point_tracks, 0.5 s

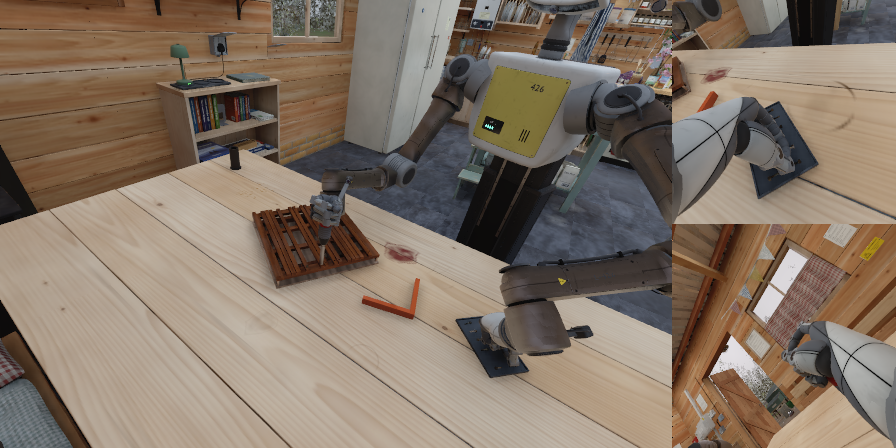R 26 -18 686, 56 34 -75, -77 -12 -63, 0, tips 25 81 121, 25 86 104, 6 47 79, -12 39 73. L 379 292 681, 24 86 46, 10 45 -89, 0, tips 19 -45 122, 20 -56 123, 7 -47 73, -11 -44 64. Base. Camera 605, 9 -82 -57
0: (318.9, 199.9, 0.776)
1: (350.0, 215.8, 0.693)
2: (343.4, 214.5, 0.680)
3: (0.025, 0.081, 0.121)
4: (0.025, 0.086, 0.104)
5: (0.006, 0.047, 0.079)
6: (-0.012, 0.039, 0.073)
10: (504.8, 315.0, 0.627)
11: (506.9, 357.3, 0.673)
12: (501.6, 349.9, 0.690)
13: (0.019, -0.045, 0.122)
14: (0.020, -0.056, 0.123)
15: (0.007, -0.047, 0.073)
16: (-0.011, -0.044, 0.064)
base: (0.000, 0.000, 0.000)

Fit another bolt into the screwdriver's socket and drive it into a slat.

0: (318.6, 202.0, 0.781)
1: (349.5, 217.2, 0.696)
2: (342.7, 216.1, 0.683)
3: (0.028, 0.096, 0.109)
4: (0.025, 0.080, 0.104)
5: (0.006, 0.048, 0.076)
6: (-0.012, 0.041, 0.069)
10: (507.2, 311.1, 0.619)
11: (509.2, 354.1, 0.665)
12: (503.8, 346.6, 0.683)
13: (0.019, -0.049, 0.120)
14: (0.020, -0.053, 0.121)
15: (0.007, -0.048, 0.069)
16: (-0.011, -0.046, 0.061)
